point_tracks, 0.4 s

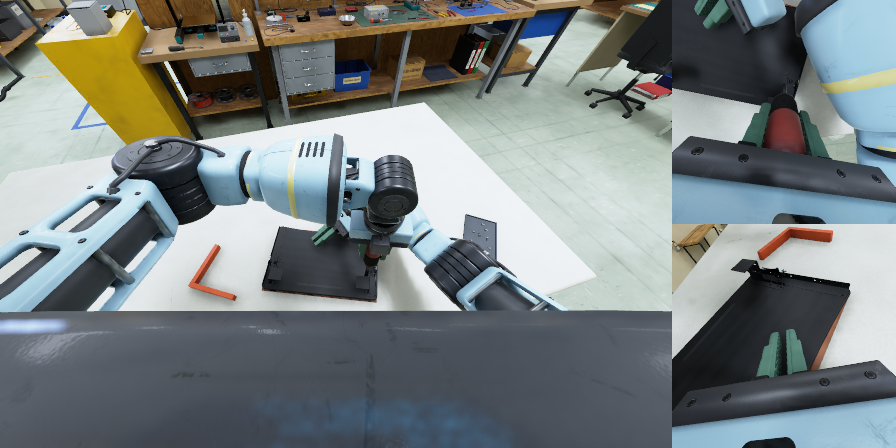R -54 48 662, -74 64 19, -50 -72 48, 9. L 82 65 501, 0 57 82, 99 9 -6, 36. Base. Head 0 56. Camera 1365, 0 -56 -83
0: (347.4, 212.8, 0.639)
1: (319.1, 242.9, 0.655)
2: (314.6, 235.6, 0.668)
10: (380.6, 220.9, 0.403)
11: (384.3, 253.3, 0.500)
12: (359.1, 250.8, 0.503)
base: (0.000, 0.000, 0.000)
head: (-0.001, 0.978)

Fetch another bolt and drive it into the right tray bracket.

0: (347.4, 214.8, 0.645)
1: (319.8, 244.9, 0.662)
2: (315.3, 237.5, 0.676)
10: (382.0, 214.1, 0.388)
11: (377.4, 248.1, 0.486)
12: (368.0, 247.2, 0.487)
